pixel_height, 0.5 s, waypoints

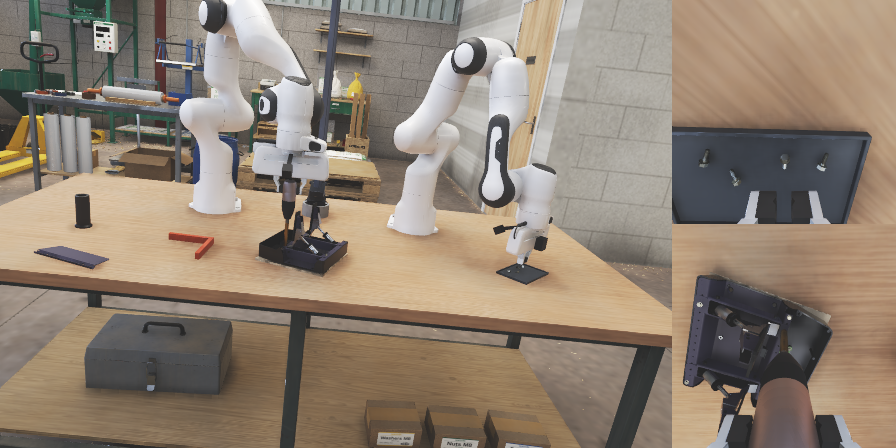R -91 317 1292, 0 100 -1, -100 0 3, 37. L 620 488 1399, 0 100 0, 70 0 71, 9. Camera 527, 3 30 95, 99 -10 0

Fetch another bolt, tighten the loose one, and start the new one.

R289189207500500500490 L521261030500499500501
